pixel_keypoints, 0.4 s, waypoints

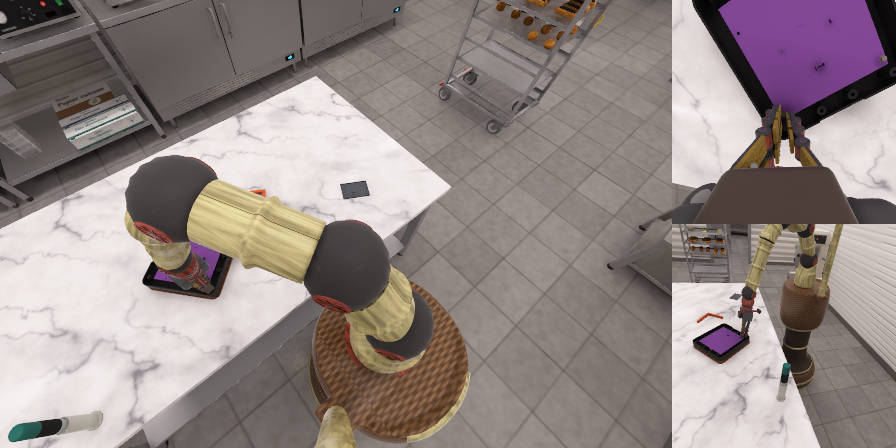R -441 198 958, -15 41 90, 58 -70 42, 8. Base. Camera 1004, 1 -48 -87

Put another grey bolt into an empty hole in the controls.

R357572498366589500369583496 B500500500
